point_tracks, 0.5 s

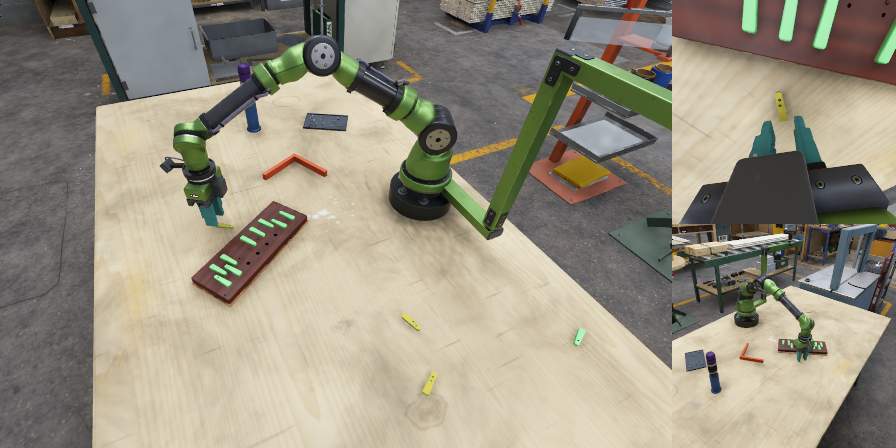R -299 -20 898, -1 70 72, -15 71 -69, 28. Camera 1430, 1 -70 -72
0: (201.2, 176.6, 0.812)
1: (217.1, 208.4, 0.914)
2: (209.7, 221.9, 0.881)

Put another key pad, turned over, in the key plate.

0: (201.9, 179.3, 0.817)
1: (217.8, 210.7, 0.920)
2: (210.4, 224.1, 0.887)
